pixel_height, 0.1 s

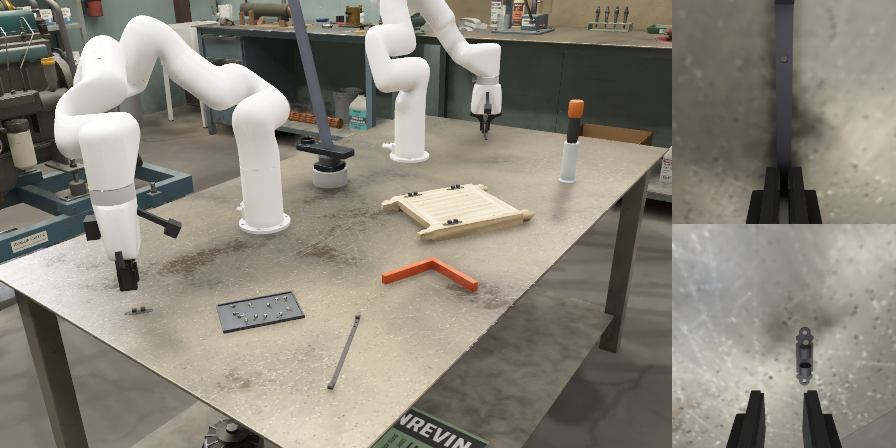R -403 523 1015, 0 100 0, 20 0 -98, 22. L 512 563 2163, 0 100 0, -99 0 16, 5. Camera 596, -1 39 92, 100 3 0

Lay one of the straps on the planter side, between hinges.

R127273073 L486123047500515500495
